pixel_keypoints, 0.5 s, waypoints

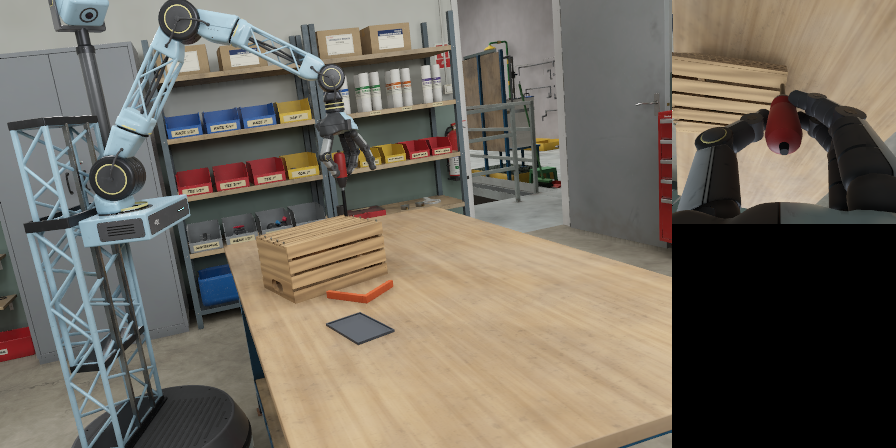R 22 -172 1686, 13 97 20, 81 -22 55, 26, tips 0 -27 175, 30 14 177, 0 22 177, -30 95 176. Base. Camera 1250, -13 -97 -20

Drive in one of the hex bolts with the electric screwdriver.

R501358500501417502510414497t500520493i500481491m500482493r500501500 B500500500
